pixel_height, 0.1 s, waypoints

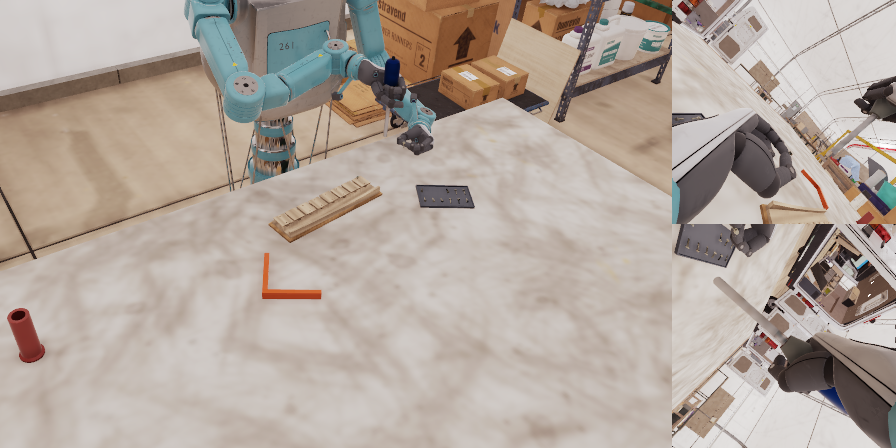R 191 748 1369, 25 4 -97, 97 2 25, 0, tips 37 64 103, 19 34 73, 6 33 72. L 235 939 1469, -75 -7 -65, -66 9 75, 0, tips 18 -40 106, 19 -53 108, 6 -43 70. Base. Camera 1060, 4 64 77, 100 -6 0

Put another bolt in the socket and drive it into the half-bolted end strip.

R397100312500498500500t498502499i502513483m500511485 L402146115507510484500t500499499i500501500m500500500 B500500500
